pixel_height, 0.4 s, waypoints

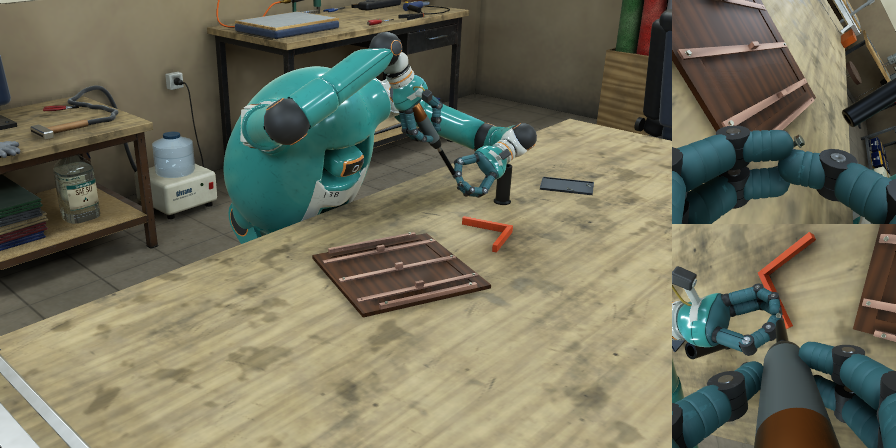R 216 527 1703, 47 86 18, -71 49 -51, 20, tips 0 -19 145, 12 17 146, -12 19 147. L 299 682 1742, -76 37 -54, -59 -73 34, 0, tips 0 6 129, 12 -4 130, -12 -4 131. Base. Camera 813, 0 41 91, 100 1 0

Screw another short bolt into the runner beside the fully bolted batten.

R430130287499499503485t500516494i500487496m500483493 L458185131t500499499i500501500m500501499 B500500500
